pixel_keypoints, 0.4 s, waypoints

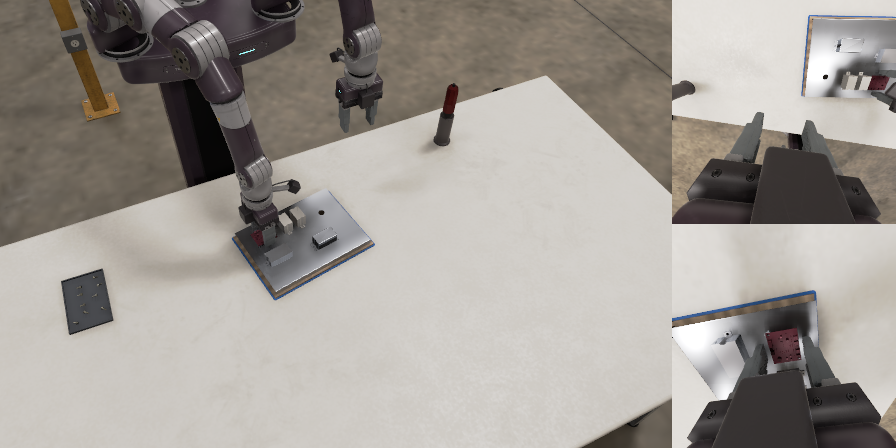R -178 20 1435, -1 60 80, -56 -66 50, 52. L 50 -241 1378, -2 61 79, -91 32 -26, 56. Base. Camera 1193, 2 -61 -79

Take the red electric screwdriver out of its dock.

R421458491433520492419491492 L523285500 B500500500
